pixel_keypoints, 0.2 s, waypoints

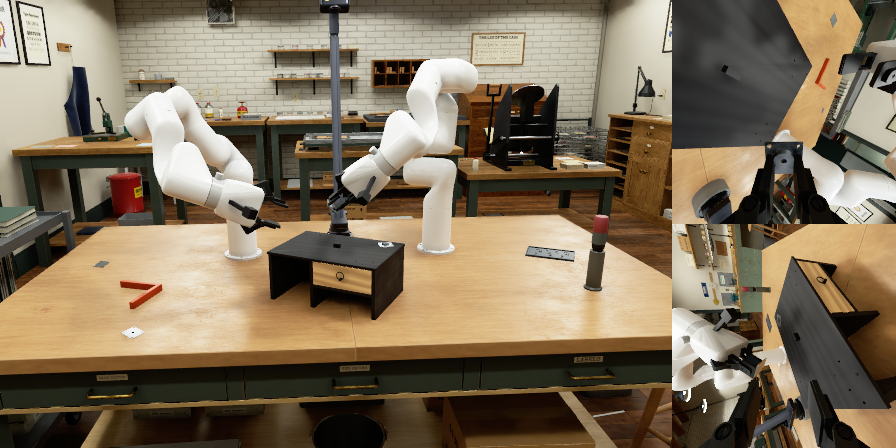R -156 -27 1339, 88 29 37, -37 92 16, 48. L 9 -66 1439, -73 59 34, -68 -62 -38, 19. Camera 585, -1 -96 -27

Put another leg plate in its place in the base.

R380465488429480491416515488 L519415515492463518498467513
